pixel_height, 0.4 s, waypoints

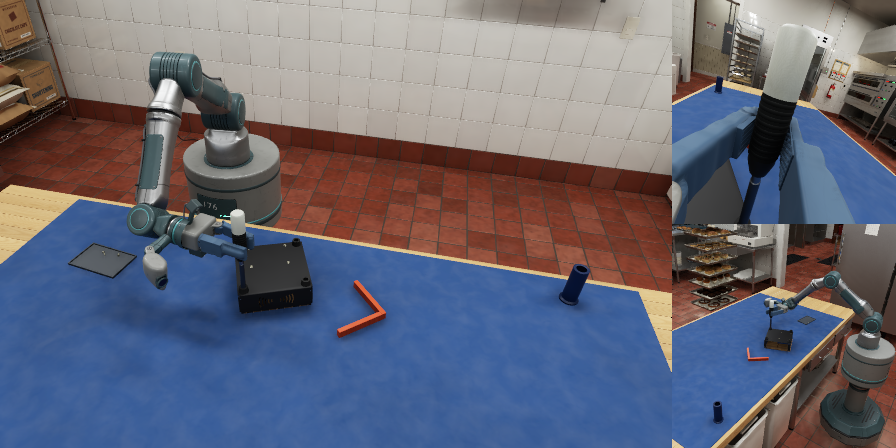R -179 675 810, 92 1 -39, -39 0 -92, 26. Base. Camera 884, 2 59 81, 100 -3 0

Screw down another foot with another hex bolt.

R242252204500500500474 B500500500
